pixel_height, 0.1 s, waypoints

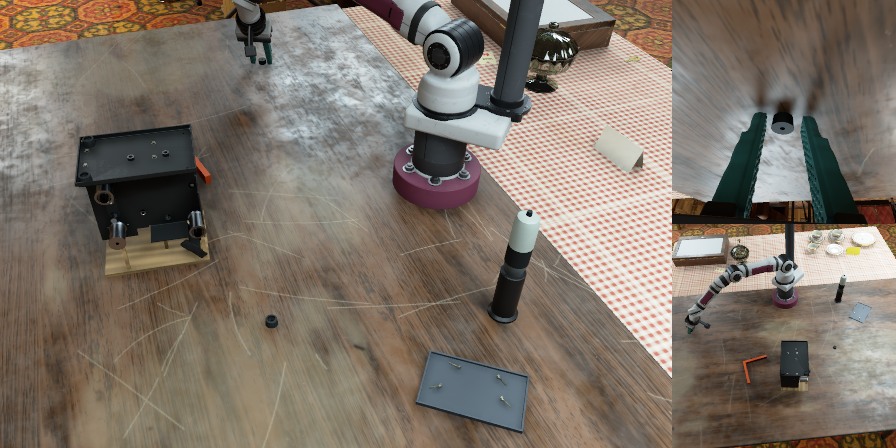R -183 779 1523, 5 87 49, -100 0 9, 30. Camera 795, 1 66 75, 100 -1 0

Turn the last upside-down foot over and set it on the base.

R260058016
